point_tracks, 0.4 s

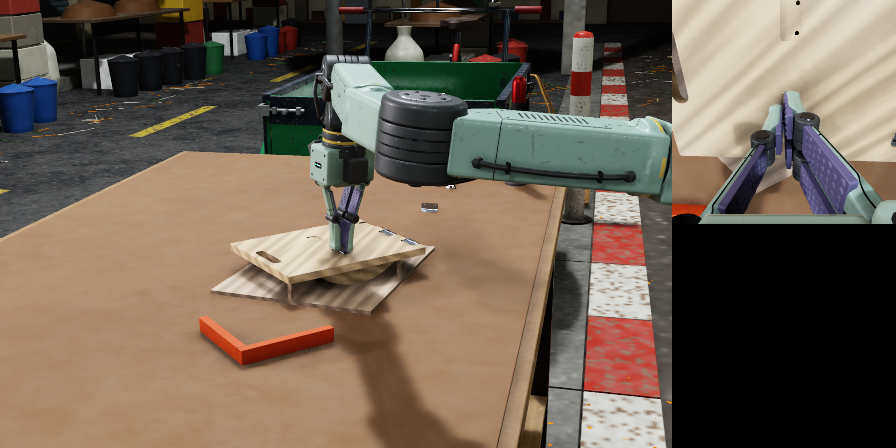R 5 22 1421, -4 95 31, 85 -13 51, 0. Base. Camera 483, -2 -96 -28
0: (341.5, 161.7, 1.384)
1: (332.5, 238.5, 1.416)
2: (343.6, 236.7, 1.427)
base: (0.000, 0.000, 0.000)

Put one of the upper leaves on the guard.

0: (340.0, 162.2, 1.386)
1: (333.8, 239.2, 1.417)
2: (344.9, 237.1, 1.427)
